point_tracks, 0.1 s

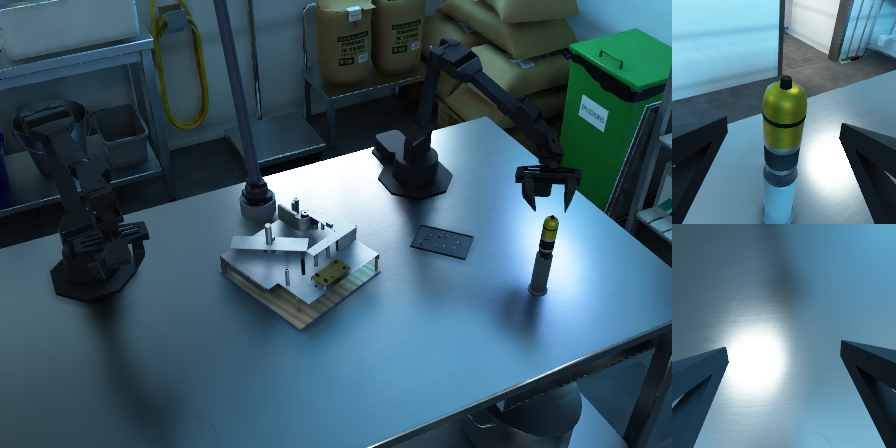R -468 103 1651, 2 78 63, 91 -27 31, 66. L 498 -37 1775, -10 85 -51, -99 -5 10, 66. Camera 1308, -1 -78 -63
0: (107.5, 227.7, 1.576)
1: (98.7, 276.5, 1.638)
2: (138.4, 265.0, 1.665)
10: (546.6, 165.0, 1.837)
11: (530.0, 206.0, 1.780)
12: (567.8, 207.9, 1.771)

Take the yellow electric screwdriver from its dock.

0: (107.4, 227.6, 1.577)
1: (98.6, 276.4, 1.638)
2: (138.3, 264.9, 1.665)
10: (546.7, 165.3, 1.836)
11: (530.2, 206.4, 1.778)
12: (568.0, 208.2, 1.770)
